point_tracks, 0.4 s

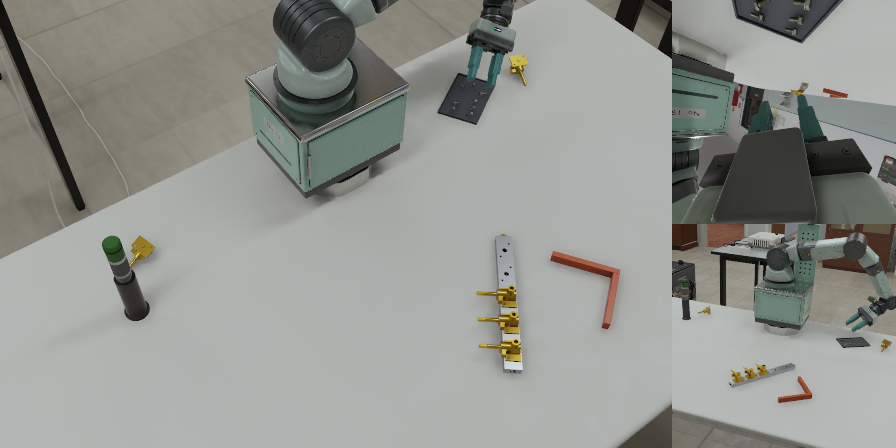R 323 -324 1724, -24 96 -12, 93 27 25, 38. Camera 1276, 0 -61 -79
0: (492.6, 26.7, 1.739)
1: (469.2, 73.0, 1.717)
2: (492.2, 81.1, 1.732)

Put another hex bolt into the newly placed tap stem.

0: (474.7, 17.1, 1.816)
1: (465.0, 67.6, 1.804)
2: (489.2, 67.5, 1.810)
